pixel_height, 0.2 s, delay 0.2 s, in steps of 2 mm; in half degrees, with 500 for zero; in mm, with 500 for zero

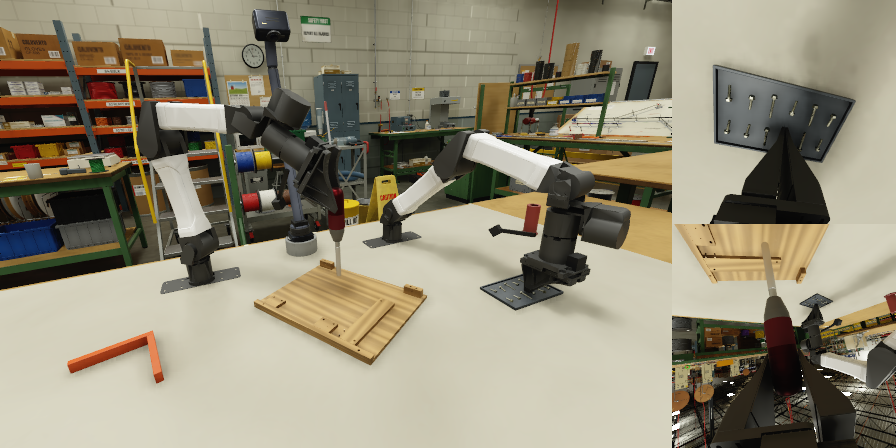R -10 171 606, 78 56 -28, 33 1 94, 35. L 419 386 613, 1 100 0, 91 0 41, 1. Camera 1161, -2 33 94, 100 5 0

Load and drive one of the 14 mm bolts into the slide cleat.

R339205495507504499490 L526284391499501499499
